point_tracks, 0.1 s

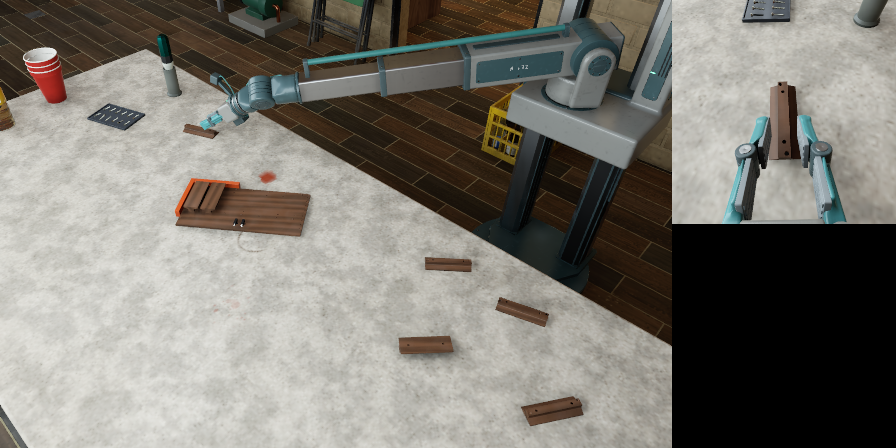R -370 -301 1633, -76 22 62, 38 -63 68, 26. Base. Camera 936, 0 -73 -68
0: (234.8, 105.8, 1.559)
1: (204.0, 124.1, 1.617)
2: (212.5, 116.2, 1.649)
base: (0.000, 0.000, 0.000)

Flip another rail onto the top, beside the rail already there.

0: (234.7, 107.6, 1.563)
1: (204.0, 125.9, 1.621)
2: (212.4, 117.9, 1.653)
base: (0.000, 0.000, -0.001)
